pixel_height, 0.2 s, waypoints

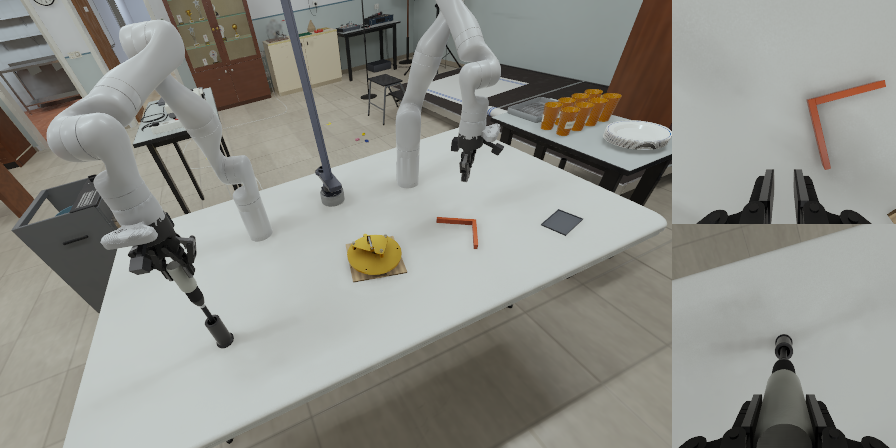R -416 457 467, 0 100 0, -99 0 -11, 37. L 361 580 916, 0 100 -1, -51 0 -86, 17. Camera 749, -9 63 78, 99 14 0

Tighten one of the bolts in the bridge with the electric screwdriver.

R180258314500500500490
